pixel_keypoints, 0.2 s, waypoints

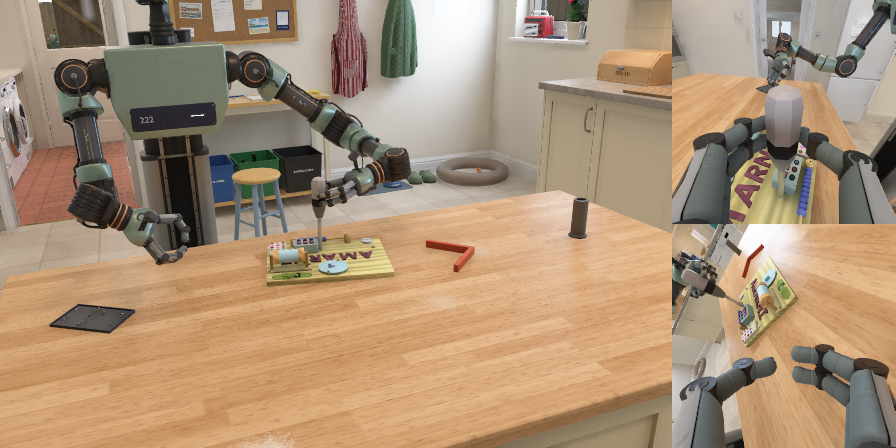R -349 52 1395, 79 41 44, -17 85 -49, 14, tips 0 -16 130, 12 15 131, -12 15 130. L -40 -72 1539, -88 38 -29, -42 -30 86, 27, tips 0 22 144, 12 -23 147, -12 -23 147. Base. Camera 617, -4 -94 -34

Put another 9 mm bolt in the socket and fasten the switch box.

R303500500i500500500m500500500 L523431498481454496486458503t500469484i500526490m500525490 B500500500
